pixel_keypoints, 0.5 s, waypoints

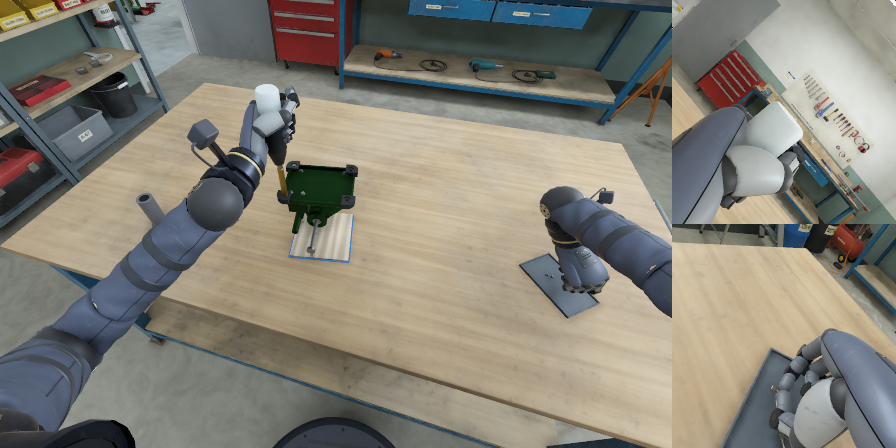R 548 136 686, 22 55 80, 38 71 -59, 0, tips 18 38 106, 19 51 108, 7 45 63, -10 43 56, -22 42 51. L -52 -198 496, 86 -43 26, 50 75 -43, 0, tips 37 -65 102, 19 -34 73, 5 -33 73, -8 -28 69, -21 -28 68. Base. Head 7 50. Camera 636, 0 -64 -77

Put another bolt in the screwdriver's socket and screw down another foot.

R762550478727575489737590485t501514492i503487491m500500500r500500500l500500500 L400357494471325495466315495t498491494i502490480m500489481r498486481l499487479 B500500500
